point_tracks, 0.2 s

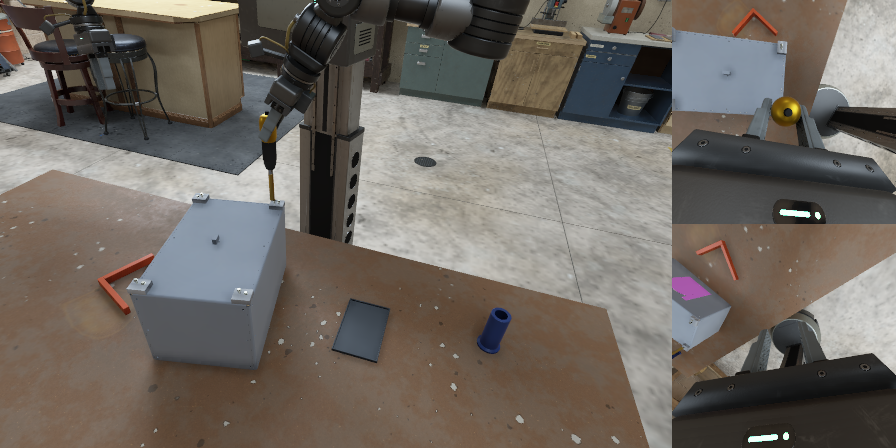R -583 -354 985, 8 91 41, -74 -22 63, 39. L -134 -187 774, -51 64 58, 21 -56 80, 34. Base. Camera 678, 5 -81 -58
0: (89.3, 31.1, 0.935)
1: (109.7, 83.6, 0.966)
2: (101.0, 83.6, 1.003)
10: (294.8, 78.0, 0.704)
11: (272.7, 124.4, 0.796)
12: (263.2, 134.5, 0.753)
base: (0.000, 0.000, 0.000)

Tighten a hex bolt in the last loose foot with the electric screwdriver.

10: (292.7, 79.9, 0.698)
11: (270.5, 128.0, 0.783)
12: (265.4, 131.5, 0.767)
